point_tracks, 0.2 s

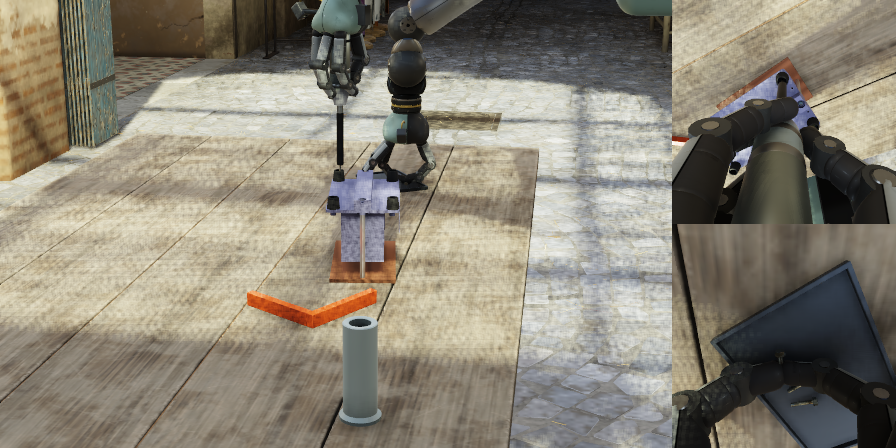R 139 -82 2198, 1 96 30, -100 -2 8, 0, tips 0 -8 129, 23 91 138, 0 4 131, -23 92 138. L 9 -220 1756, 0 96 27, 66 -21 72, 24, tips 0 18 144, 23 0 145, 0 -24 146, -23 3 143. Camera 568, -1 -96 -29
0: (405.1, 123.4, 2.162)
1: (409.3, 182.2, 2.197)
2: (399.3, 182.1, 2.199)
3: (0.000, -0.008, 0.129)
4: (0.023, 0.091, 0.138)
5: (0.000, 0.004, 0.131)
6: (-0.023, 0.092, 0.138)
10: (340.8, 9.6, 1.724)
11: (349.6, 84.0, 1.772)
12: (331.5, 87.2, 1.740)
13: (0.000, 0.018, 0.144)
14: (0.023, 0.000, 0.145)
15: (0.000, -0.024, 0.146)
16: (-0.023, 0.003, 0.143)

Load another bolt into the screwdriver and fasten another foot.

0: (405.0, 123.6, 2.162)
1: (409.5, 182.4, 2.197)
2: (399.5, 182.3, 2.199)
3: (0.000, -0.005, 0.127)
4: (0.023, 0.089, 0.139)
5: (0.000, -0.001, 0.128)
6: (-0.023, 0.089, 0.138)
10: (340.0, 5.4, 1.722)
11: (345.7, 80.5, 1.765)
12: (333.8, 82.6, 1.744)
13: (0.000, 0.000, 0.137)
15: (0.000, 0.002, 0.135)
16: (-0.023, 0.004, 0.143)
